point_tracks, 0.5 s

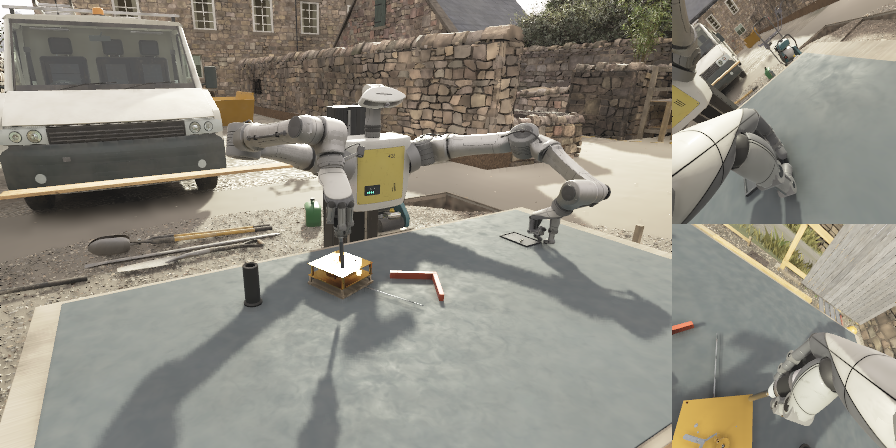R 9 13 1019, -7 87 48, 24 48 -84, 20, tips 15 29 134, 26 65 136, 7 64 135, -12 46 61. L 713 61 1436, 1 94 34, 37 31 -88, 1, tips 18 -38 122, 19 -63 124, 7 -47 80, -11 -43 71. Base. Camera 549, -1 -94 -33
0: (342.5, 183.1, 0.961)
1: (336.9, 224.2, 1.035)
2: (340.9, 232.2, 1.002)
3: (0.015, 0.029, 0.134)
4: (0.026, 0.065, 0.136)
5: (0.007, 0.064, 0.135)
6: (-0.012, 0.046, 0.061)
10: (547.0, 207.6, 1.396)
11: (543.7, 241.8, 1.427)
12: (538.9, 239.7, 1.446)
13: (0.018, -0.038, 0.122)
14: (0.019, -0.063, 0.124)
15: (0.007, -0.047, 0.080)
16: (-0.011, -0.043, 0.071)
base: (0.000, 0.000, 0.000)

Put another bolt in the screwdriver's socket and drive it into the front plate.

0: (342.7, 184.0, 0.961)
1: (337.8, 226.5, 1.029)
2: (340.3, 231.5, 1.009)
3: (0.008, 0.054, 0.125)
4: (0.023, 0.049, 0.129)
5: (0.006, 0.052, 0.130)
6: (-0.011, 0.046, 0.060)
10: (546.7, 207.7, 1.396)
11: (543.5, 241.9, 1.426)
12: (538.5, 239.8, 1.445)
13: (0.018, -0.039, 0.122)
14: (0.018, -0.064, 0.124)
